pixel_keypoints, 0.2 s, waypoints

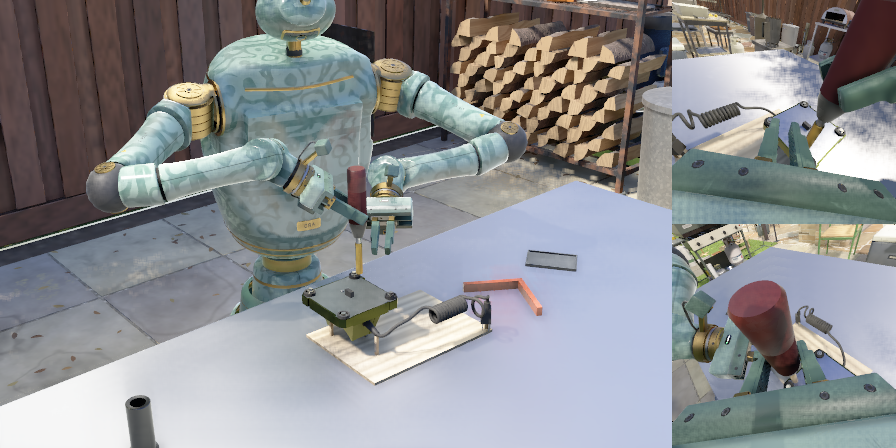R 45 -20 1600, 85 48 22, 3 39 -92, 36. L 88 45 1632, -11 70 -70, -99 1 17, 15. Base. Camera 1623, -2 -92 -40

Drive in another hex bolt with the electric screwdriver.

R460439513515477499515482520 L547469500535533500553533500 B500501500
